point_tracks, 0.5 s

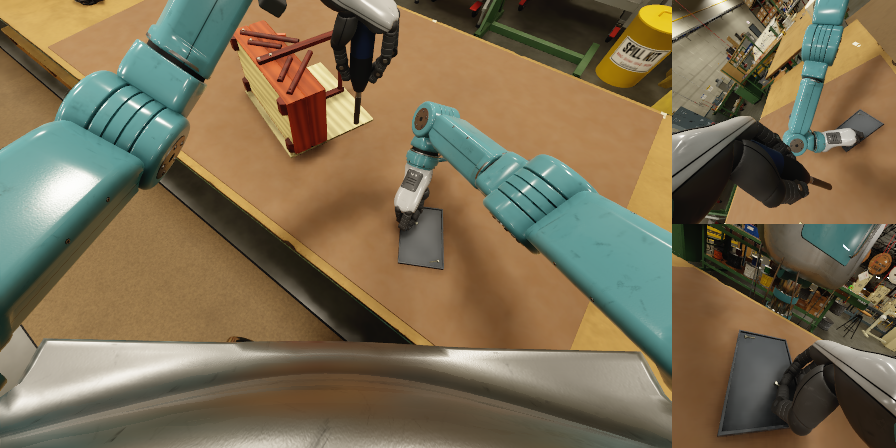R 175 -4 674, 20 59 78, -65 68 -35, 0, tips 18 41 105, 19 54 107, 7 45 63. L 47 -240 457, 4 37 93, -100 -2 5, 24, tips 19 -17 125, 24 -58 126, 5 -55 125. Base. Camera 1354, 0 -46 -89
0: (410.9, 185.2, 0.580)
1: (413.2, 218.3, 0.677)
2: (408.4, 224.2, 0.670)
3: (0.018, 0.041, 0.105)
4: (0.019, 0.054, 0.107)
5: (0.007, 0.045, 0.063)
10: (370.4, -17.7, 0.346)
11: (351.0, 69.7, 0.458)
12: (379.3, 69.4, 0.456)
13: (0.019, -0.017, 0.125)
14: (0.024, -0.058, 0.126)
15: (0.005, -0.055, 0.125)
base: (0.000, 0.000, 0.000)

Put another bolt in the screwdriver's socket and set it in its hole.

0: (413.3, 178.9, 0.562)
1: (415.3, 213.9, 0.659)
2: (410.3, 219.9, 0.652)
3: (0.018, 0.046, 0.102)
4: (0.019, 0.050, 0.104)
10: (370.8, -18.8, 0.344)
11: (355.8, 69.1, 0.456)
12: (374.8, 68.9, 0.455)
13: (0.018, -0.037, 0.121)
14: (0.022, -0.048, 0.122)
15: (0.005, -0.044, 0.119)
